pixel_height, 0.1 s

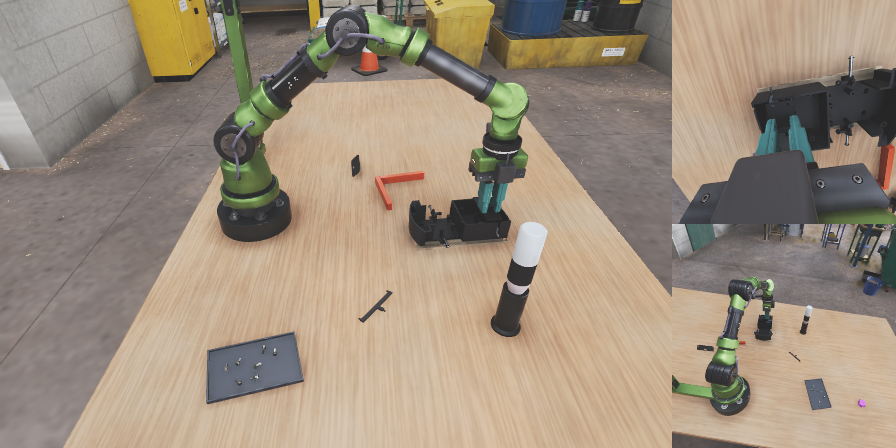R 296 503 718, 0 100 -1, -100 0 -7, 17. Camera 579, -3 60 80, 100 5 0

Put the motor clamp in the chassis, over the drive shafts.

R489204076500500500483
